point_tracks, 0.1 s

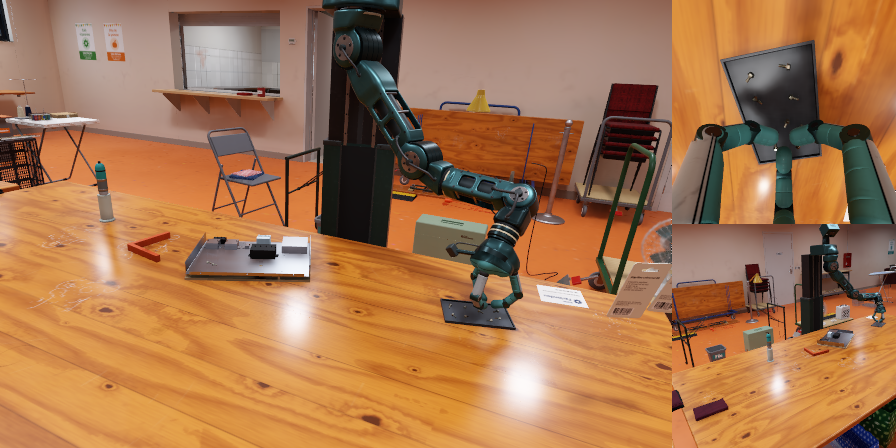R 336 183 932, -5 94 33, 74 -19 65, 15, tips 0 -16 137, 14 8 137, -14 8 137. Base. Camera 494, 5 -94 -34
0: (494.9, 256.0, 0.892)
1: (481.3, 307.7, 0.921)
2: (489.3, 302.6, 0.944)
3: (0.000, -0.016, 0.137)
4: (0.014, 0.008, 0.137)
5: (-0.014, 0.008, 0.137)
base: (0.000, 0.000, 0.000)

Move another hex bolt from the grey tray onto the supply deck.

0: (494.0, 262.2, 0.897)
1: (480.5, 313.5, 0.926)
2: (488.6, 308.4, 0.948)
3: (0.000, -0.017, 0.137)
5: (-0.013, 0.008, 0.137)
